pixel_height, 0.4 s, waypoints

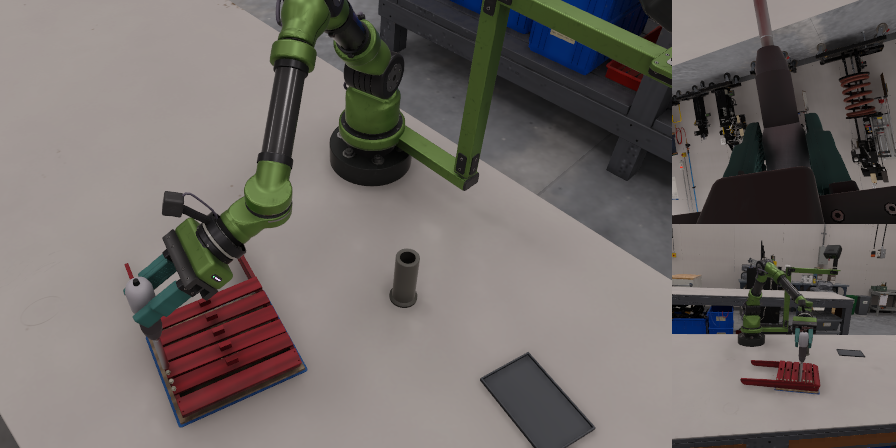R -259 707 520, -78 48 -41, 46 -1 -89, 38. Camera 910, 0 73 68, 100 0 0

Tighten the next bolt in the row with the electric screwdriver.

R142305197501500500463
